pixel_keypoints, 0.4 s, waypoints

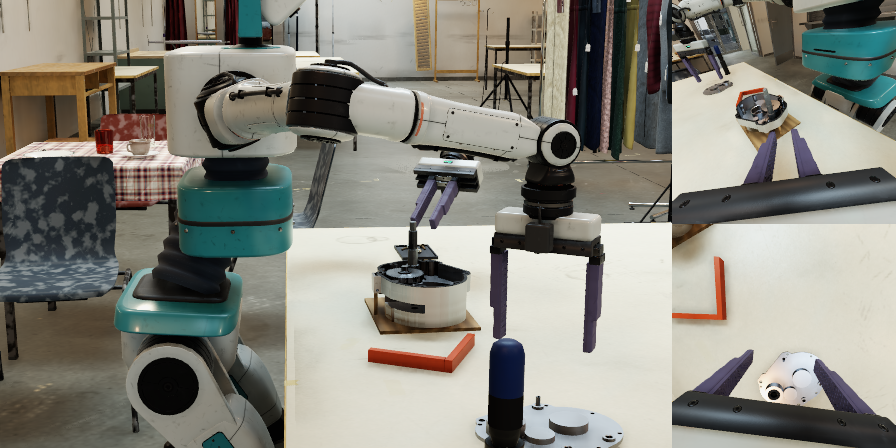R 277 148 1303, 1 98 21, 88 9 -47, 110. L 172 -8 1886, -40 65 -65, -89 -9 45, 27. Base. Camera 519, -1 -98 -21

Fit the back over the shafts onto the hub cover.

R713551475658681460763687493 L607435500 B500500500
